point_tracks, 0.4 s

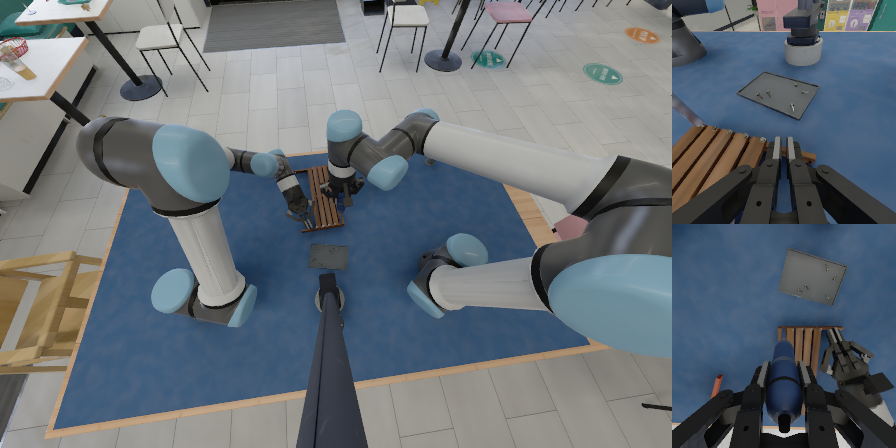R 18 -88 728, 0 43 90, -98 16 -7, 30. L -112 -4 890, 43 89 15, -89 45 -12, 5. Camera 842, 0 -43 -90
0: (341.3, 172.5, 0.620)
1: (348.0, 194.9, 0.730)
2: (332.8, 197.2, 0.726)
10: (292.9, 194.4, 0.872)
11: (303.9, 223.3, 0.888)
12: (309.6, 220.5, 0.891)

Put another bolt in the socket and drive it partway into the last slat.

0: (341.9, 172.9, 0.619)
1: (344.0, 195.9, 0.728)
2: (337.9, 196.8, 0.727)
10: (293.2, 195.1, 0.874)
11: (303.9, 224.0, 0.892)
12: (310.1, 220.9, 0.895)
